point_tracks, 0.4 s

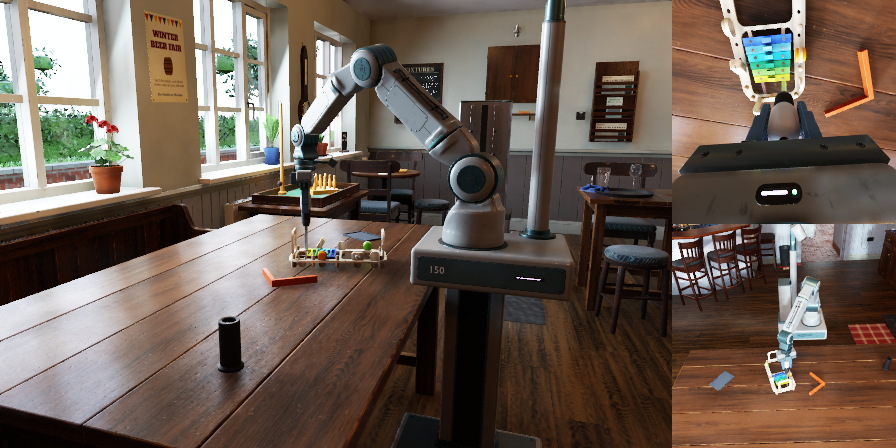R -95 -50 1599, 0 98 20, -4 20 -98, 34. Base. Camera 444, 0 -98 -19
0: (304.5, 168.9, 1.576)
1: (305.7, 205.7, 1.626)
2: (304.0, 208.6, 1.573)
base: (0.000, 0.000, 0.000)

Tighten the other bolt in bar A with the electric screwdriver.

0: (305.1, 169.2, 1.578)
1: (305.8, 207.0, 1.611)
2: (305.2, 208.0, 1.591)
